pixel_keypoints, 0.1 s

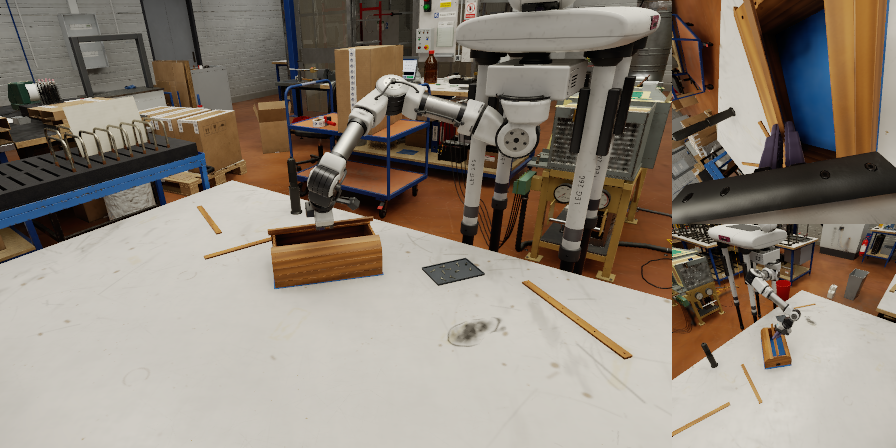R -43 1 1229, -5 47 88, 16 88 -46, 5. Base. Camera 661, -5 -90 -42

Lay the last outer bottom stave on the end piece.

R484455511485496496485502496
